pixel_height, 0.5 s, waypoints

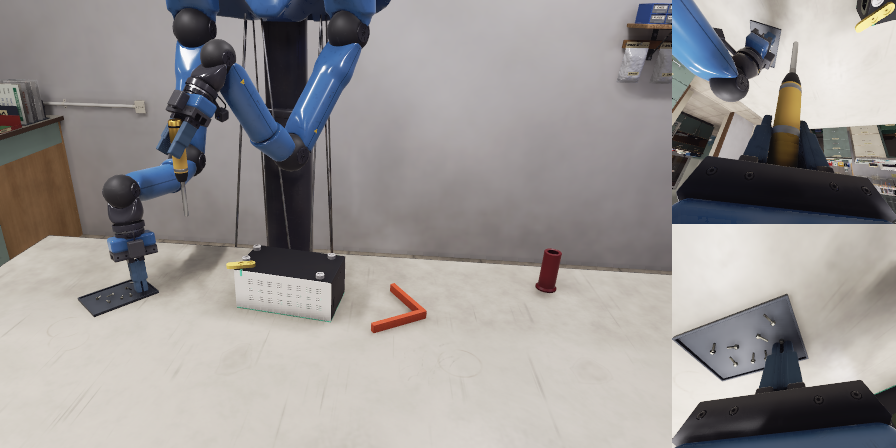R -446 591 1004, 12 98 -18, 82 1 58, 3. L -342 267 1012, -41 78 -47, 75 0 -66, 34. Base. Camera 609, 1 39 92, 100 -1 0

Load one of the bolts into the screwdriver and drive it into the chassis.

R140285017500500500502 L169148342500500500490 B500500500
